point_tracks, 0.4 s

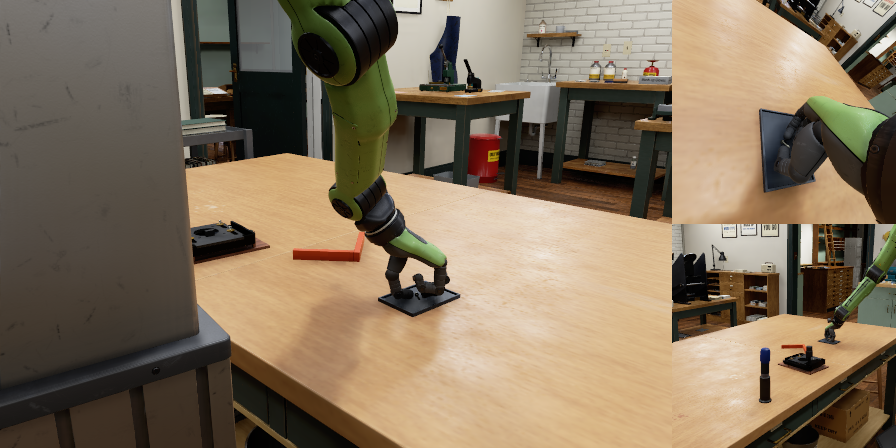R 134 127 928, 1 95 31, 99 -6 15, 4, tips 17 33 106, 18 61 107, 6 43 74, -10 40 66. Base. Camera 389, -1 -96 -29
0: (419.1, 230.9, 0.891)
1: (409.3, 300.5, 0.926)
2: (423.3, 299.4, 0.930)
3: (0.017, 0.033, 0.106)
4: (0.018, 0.061, 0.107)
5: (0.006, 0.043, 0.074)
6: (-0.010, 0.040, 0.066)
base: (0.000, 0.000, 0.000)

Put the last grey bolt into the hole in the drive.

0: (418.8, 231.3, 0.892)
1: (410.0, 300.8, 0.927)
2: (421.8, 299.9, 0.930)
3: (0.018, 0.036, 0.105)
4: (0.018, 0.058, 0.107)
5: (0.006, 0.043, 0.072)
6: (-0.010, 0.040, 0.064)
